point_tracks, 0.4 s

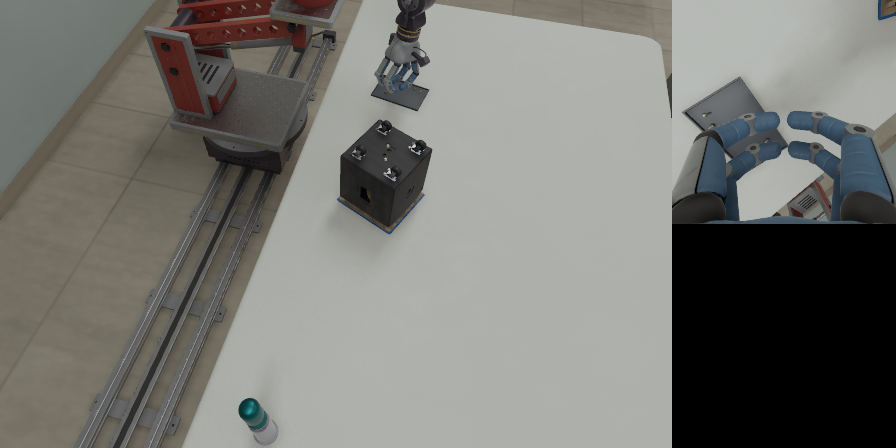R 160 -377 1350, -14 67 73, -80 36 -48, 6, tips 18 -11 131, 18 11 130, -18 12 131, -18 -11 130. Base. Camera 1001, 0 -54 -84
0: (403.3, 46.6, 1.262)
1: (396.4, 85.8, 1.356)
2: (389.3, 88.0, 1.344)
3: (0.018, -0.011, 0.131)
4: (0.018, 0.011, 0.130)
5: (-0.018, 0.012, 0.131)
6: (-0.018, -0.011, 0.130)
base: (0.000, 0.000, 0.000)

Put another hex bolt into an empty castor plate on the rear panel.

0: (396.9, 48.4, 1.297)
1: (392.3, 87.8, 1.388)
2: (383.3, 87.7, 1.382)
3: (0.018, -0.011, 0.130)
6: (-0.018, -0.012, 0.131)
